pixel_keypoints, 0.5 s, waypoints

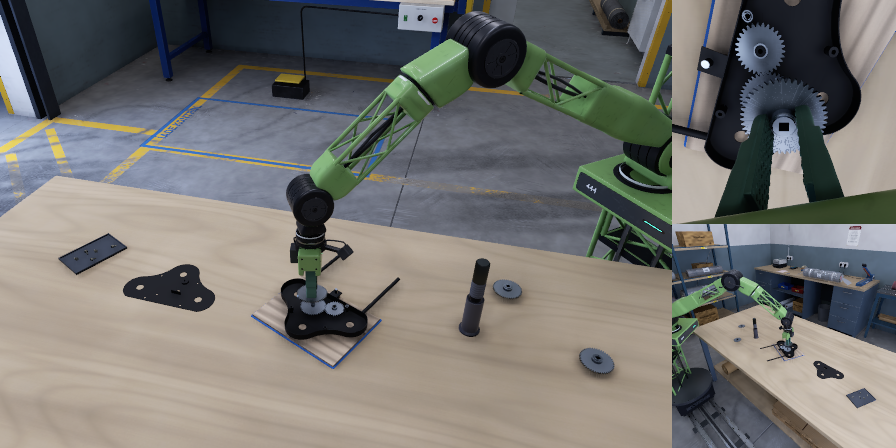R -55 161 1237, 0 87 49, -2 49 -87, 21. Base. Camera 923, 0 -81 -59

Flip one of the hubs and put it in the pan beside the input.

R466568487467631478461643483 B500500500
